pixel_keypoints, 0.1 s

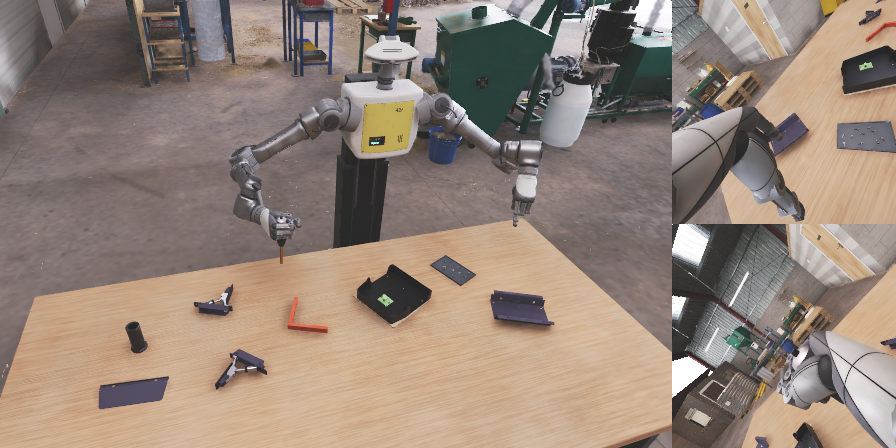R -105 4 1380, 100 6 -3, -5 58 -81, 0, tips 22 61 117, 21 38 77, 6 37 77, -10 33 71. L 650 -35 1606, -4 81 59, 20 -57 80, 67, tips 9 7 134, 17 -105 136, 6 -47 80, -11 -44 71. Base. Camera 1892, 4 -81 -58

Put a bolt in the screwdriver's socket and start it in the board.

R428496499466497500466503500t502510495i500511483m500511483r500512485 L677452506668486502668501510t502489500i500506499m500500500r500500500 B500500500
